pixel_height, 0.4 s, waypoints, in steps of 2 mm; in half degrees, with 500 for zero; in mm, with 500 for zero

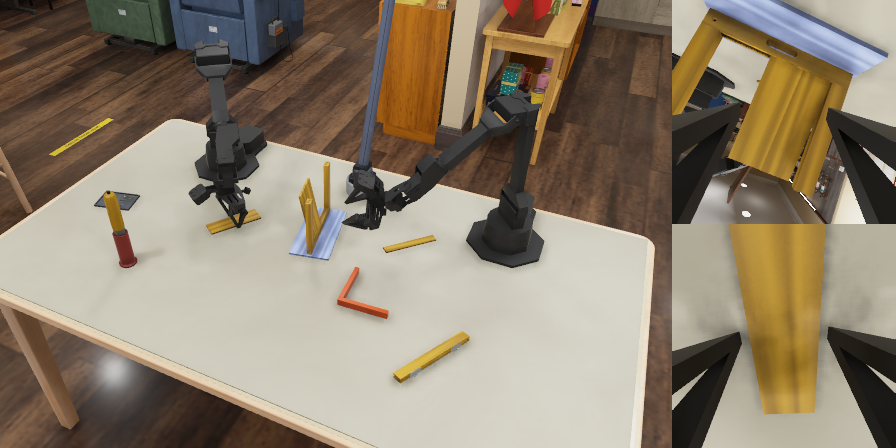R -300 1071 1387, 0 100 0, 50 0 -87, 65. L 33 966 1287, -79 54 29, -12 33 -94, 65. Camera 1843, 0 62 79, 100 0 0

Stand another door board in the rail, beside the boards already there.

R232218386500500500478 L346211438500500500499
